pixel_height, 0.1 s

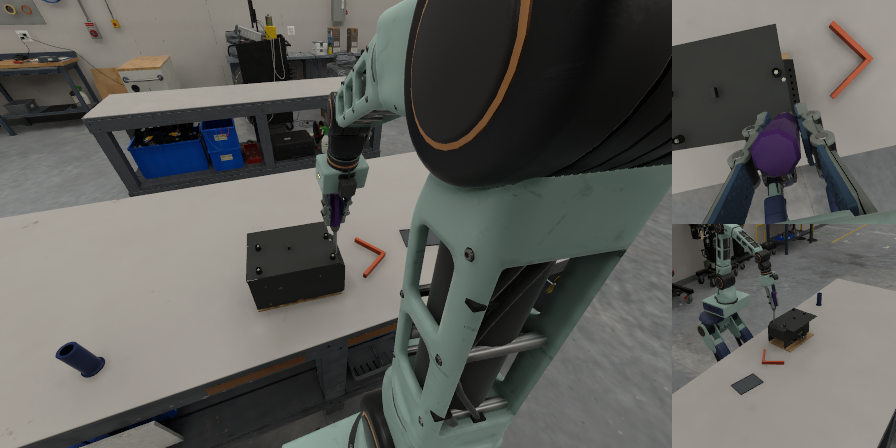R -3 402 504, -9 97 24, 95 1 32, 27. Base. Camera 691, 0 65 76, 100 0 0

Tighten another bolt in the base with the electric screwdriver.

R334216289500500500473
